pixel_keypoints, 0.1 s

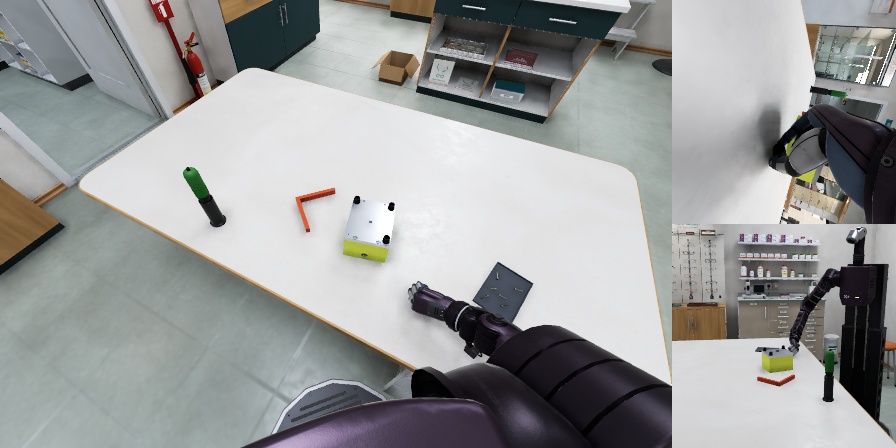R 211 171 698, 5 -27 96, -100 -5 3, 7, tips 12 24 105, 13 51 106, 5 36 62, -8 33 56, -18 33 50. Base. Head -18 54. Camera 1435, 0 -59 -81

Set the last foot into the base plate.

R595641500585599501578598500t501508498i502492497m500500497r500500497l501500498 B500500500
